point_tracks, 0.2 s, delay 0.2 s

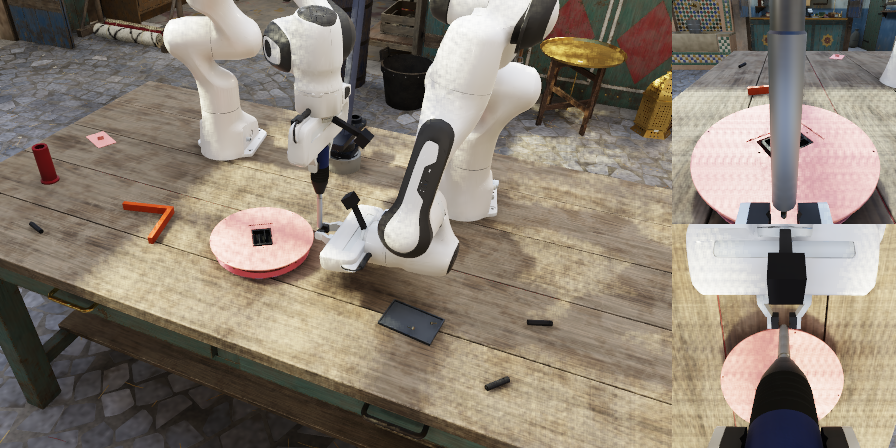R -33 -127 1132, -1 81 58, -40 53 -75, 37. L -26 16 1229, -91 -19 36, 40 -54 74, 14. Camera 1603, 2 -81 -59
0: (317.7, 101.9, 1.062)
1: (324.4, 152.4, 1.153)
2: (312.2, 165.3, 1.111)
10: (375.5, 241.5, 1.186)
11: (326.3, 226.1, 1.242)
12: (319.8, 234.6, 1.217)

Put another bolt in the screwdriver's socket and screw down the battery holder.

0: (314.9, 100.8, 1.063)
1: (320.9, 152.4, 1.151)
2: (310.7, 163.1, 1.115)
10: (375.6, 241.4, 1.186)
11: (326.3, 226.1, 1.242)
12: (319.8, 234.6, 1.217)
